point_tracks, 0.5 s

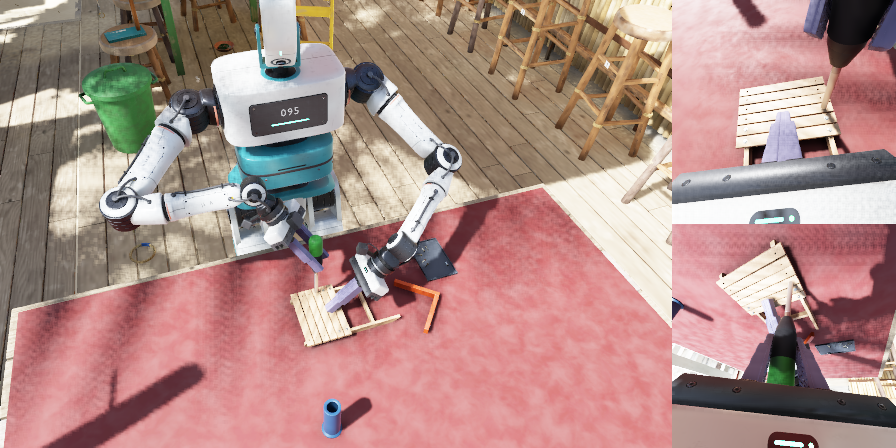R -41 95 1326, 60 67 43, 29 -69 67, 35. L -12 224 1378, -69 64 32, -32 -68 66, 0. Base. Camera 1186, 1 -69 -72
0: (289.6, 228.9, 1.274)
1: (315.8, 267.7, 1.308)
2: (322.4, 252.1, 1.344)
10: (362.0, 278.9, 1.339)
11: (329.3, 303.1, 1.385)
12: (331.6, 308.9, 1.371)
base: (0.000, 0.000, 0.000)

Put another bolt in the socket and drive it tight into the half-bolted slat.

0: (288.9, 218.1, 1.243)
1: (317.4, 253.7, 1.287)
2: (320.1, 248.0, 1.301)
10: (362.0, 280.5, 1.346)
11: (329.8, 304.3, 1.394)
12: (332.1, 310.2, 1.380)
